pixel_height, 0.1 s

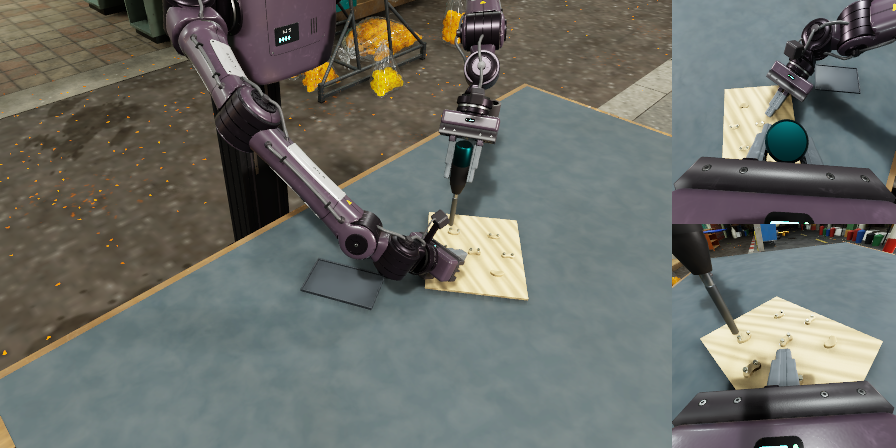R 252 750 807, 71 47 52, 60 -1 -80, 0. L 244 603 887, -20 82 -54, -94 0 35, 35. Base. Camera 772, 0 64 77, 100 1 0

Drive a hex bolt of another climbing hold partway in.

R457257015500500502500 L458173170500500500465 B500500500
